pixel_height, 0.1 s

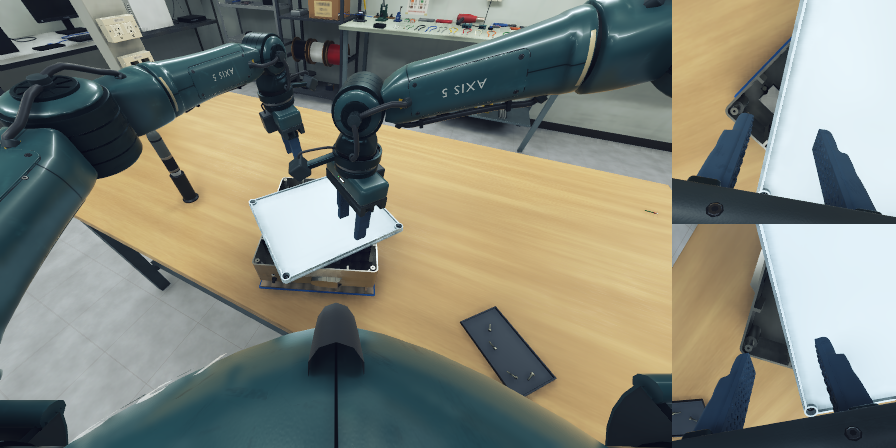R 29 331 304, -1 100 0, -47 0 88, 50. L -102 323 524, 12 99 7, 47 0 -88, 50. Base. Head 0 48. Camera 529, 0 74 67, 100 0 0

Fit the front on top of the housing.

R353222194501500498507 L292155200499500502507
